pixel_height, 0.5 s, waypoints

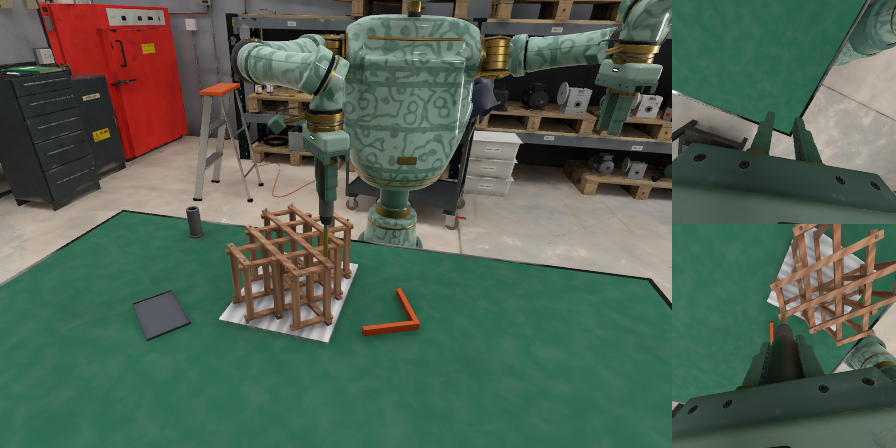R -14 291 688, 3 100 1, -41 0 91, 34. L 556 182 784, 0 100 0, 3 0 100, 26. Base. Camera 628, 1 47 88, 100 -2 0

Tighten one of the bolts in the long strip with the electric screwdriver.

R326192332500500500490 L608125446 B500500500
